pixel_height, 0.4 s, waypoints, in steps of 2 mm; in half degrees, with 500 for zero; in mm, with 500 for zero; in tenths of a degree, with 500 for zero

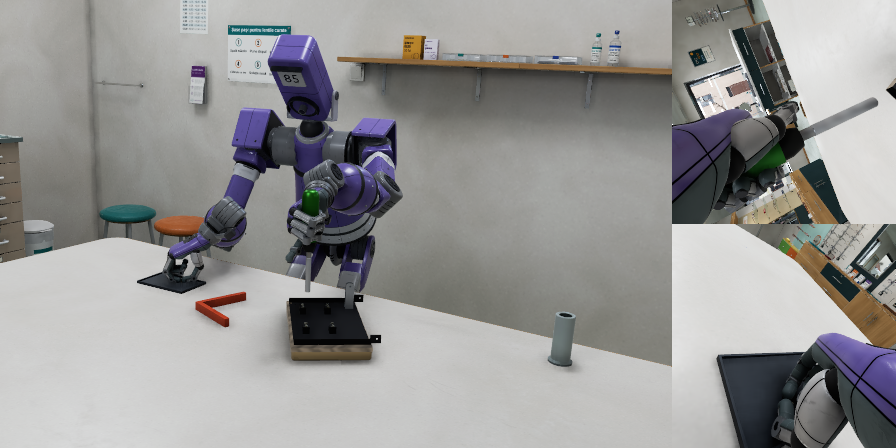R -378 566 1651, -10 99 -3, -96 -10 -26, 0, tips 18 39 105, 19 57 107, 6 43 73, -10 40 65. L -10 331 1235, 50 34 -80, 86 -11 49, 0, tips 66 -95 79, 21 -31 72, 5 -28 61, -10 -25 54. Base. Camera 1324, 1 23 97, 100 -4 0

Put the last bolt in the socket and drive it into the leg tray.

R180284378500500500500t501505499i501494498m500500495r500500496 L322243497499500499500t499500501i500500495m500496498r499496497
